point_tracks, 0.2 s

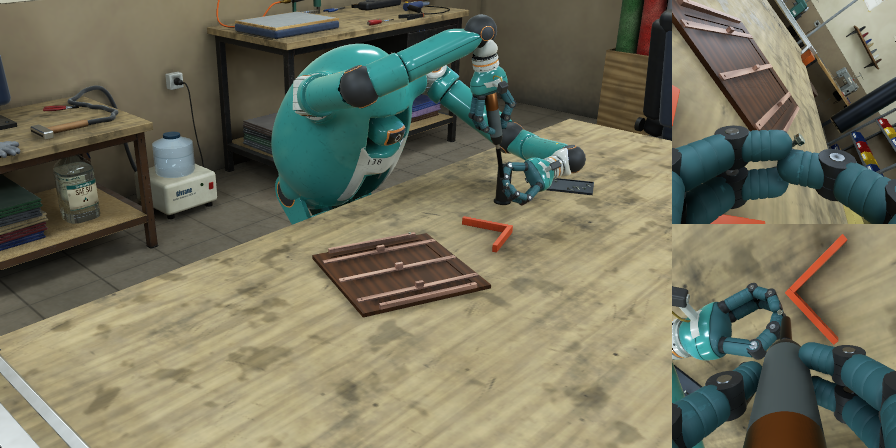R 383 -236 1805, 24 85 46, -91 36 -19, 21, tips 0 -20 145, 12 17 145, -12 18 145. L 424 -89 1884, -84 35 -41, -43 -89 12, 0, tips 0 5 129, 12 -4 130, -12 -5 130. Base. Camera 813, -1 -91 -41
0: (487.1, 77.7, 1.749)
1: (501.8, 121.9, 1.808)
2: (487.0, 127.6, 1.801)
3: (0.000, -0.020, 0.145)
4: (0.012, 0.017, 0.145)
5: (-0.012, 0.018, 0.145)
10: (539.0, 172.2, 1.933)
11: (502.2, 184.1, 1.885)
12: (505.9, 191.2, 1.883)
13: (0.000, 0.005, 0.129)
14: (0.012, -0.004, 0.130)
15: (-0.012, -0.005, 0.130)
base: (0.000, 0.000, 0.000)

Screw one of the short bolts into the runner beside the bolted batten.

0: (497.0, 77.4, 1.749)
1: (505.8, 123.9, 1.806)
2: (495.5, 126.3, 1.805)
3: (0.000, -0.005, 0.139)
4: (0.012, 0.007, 0.142)
5: (-0.012, 0.004, 0.140)
10: (539.0, 172.1, 1.933)
11: (502.2, 184.1, 1.885)
12: (505.9, 191.2, 1.883)
13: (0.000, 0.004, 0.129)
14: (0.012, -0.003, 0.130)
15: (-0.012, -0.004, 0.130)
